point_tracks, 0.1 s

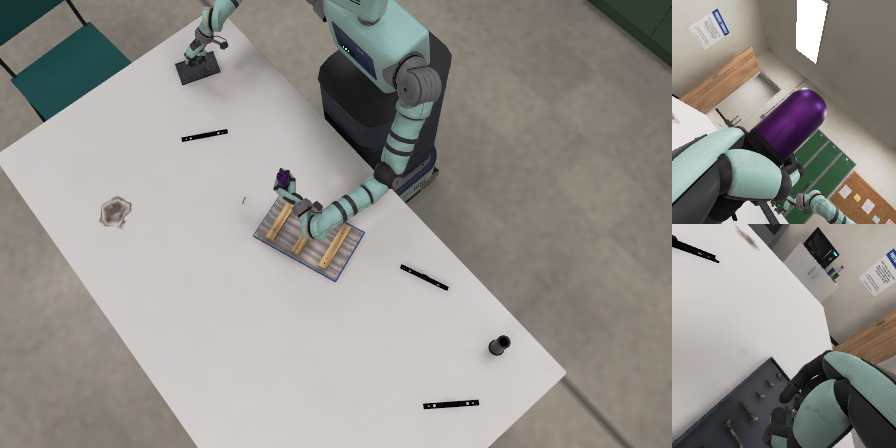R -501 -578 2238, -2 37 93, -88 43 -19, 2, tips 15 29 90, 15 50 92, 6 36 62. L -154 -171 1871, 2 -99 12, 99 3 12, 0, tips 30 -52 87, 16 -28 63, 5 -27 62. Base. Camera 1909, -5 -34 -94
0: (190.2, 42.3, 2.126)
1: (199.5, 62.5, 2.240)
2: (194.0, 64.8, 2.236)
3: (0.015, 0.029, 0.090)
4: (0.015, 0.050, 0.092)
5: (0.006, 0.036, 0.062)
10: (283.3, 205.8, 1.856)
11: (287.7, 166.9, 1.872)
12: (281.1, 166.6, 1.870)
13: (0.030, -0.052, 0.087)
14: (0.016, -0.028, 0.063)
15: (0.005, -0.027, 0.062)
base: (0.000, 0.000, 0.000)

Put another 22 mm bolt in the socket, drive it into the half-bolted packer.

0: (190.2, 42.2, 2.127)
1: (199.5, 62.4, 2.240)
2: (194.0, 64.7, 2.236)
10: (283.1, 205.8, 1.855)
11: (287.6, 166.9, 1.872)
12: (281.0, 166.6, 1.870)
13: (0.028, -0.063, 0.080)
14: (0.017, -0.039, 0.042)
15: (0.005, -0.038, 0.047)
